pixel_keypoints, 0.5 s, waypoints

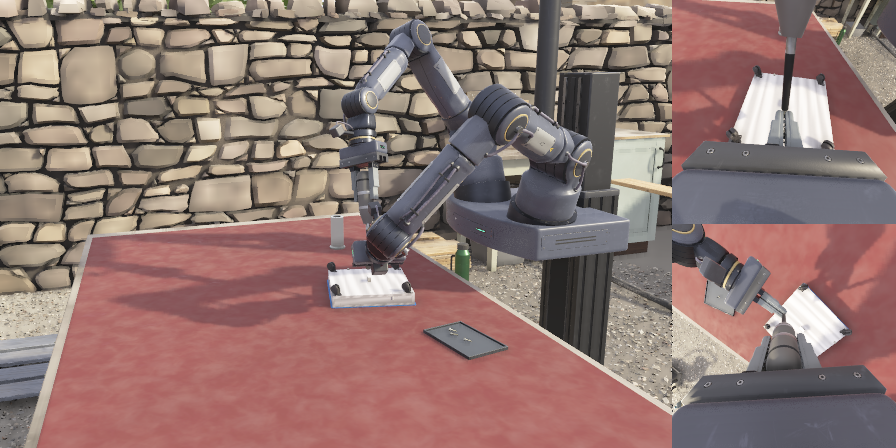R 71 -66 1497, 6 99 -12, -77 12 62, 36. L 81 92 1467, -10 31 95, 99 -4 12, 2. Base. Camera 531, -2 -97 -24

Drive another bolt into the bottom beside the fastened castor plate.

R526382501532456506527458494 L544537500538557500531557500 B500500500
